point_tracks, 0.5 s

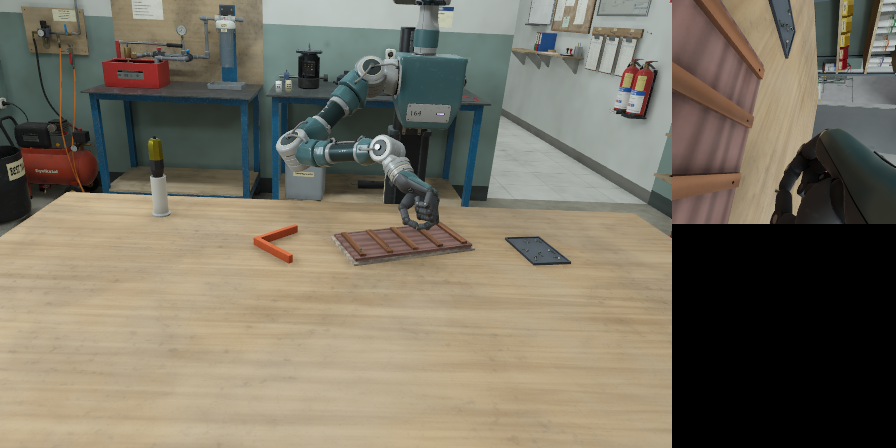R 189 13 1177, -22 89 -39, 96 13 -23, 0, tips 17 40 106, 19 52 108, 7 43 71, -10 41 63, -21 40 57. Base. Camera 527, 4 -92 -38
0: (423.9, 184.0, 1.224)
1: (411.9, 228.1, 1.180)
2: (420.6, 229.2, 1.175)
3: (0.017, 0.040, 0.106)
4: (0.019, 0.052, 0.108)
5: (0.007, 0.043, 0.071)
6: (-0.010, 0.041, 0.063)
7: (-0.021, 0.040, 0.057)
base: (0.000, 0.000, 0.000)

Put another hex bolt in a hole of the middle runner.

0: (418.7, 201.8, 1.274)
1: (408.6, 238.2, 1.201)
2: (417.1, 239.3, 1.197)
3: (0.018, 0.041, 0.105)
4: (0.019, 0.051, 0.107)
5: (0.006, 0.044, 0.070)
7: (-0.021, 0.039, 0.056)
